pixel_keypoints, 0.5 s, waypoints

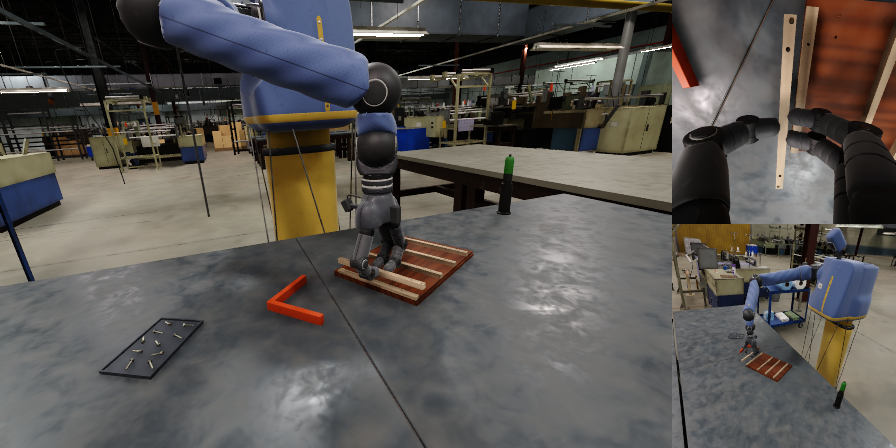R 90 104 674, 6 95 32, 67 -27 69, 7, tips 0 -16 159, 15 13 160, -15 13 160. Base. Camera 374, -6 -95 -31

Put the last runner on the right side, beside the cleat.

R546490593544566595550560586t500503499i500498499m500498499 B500500500
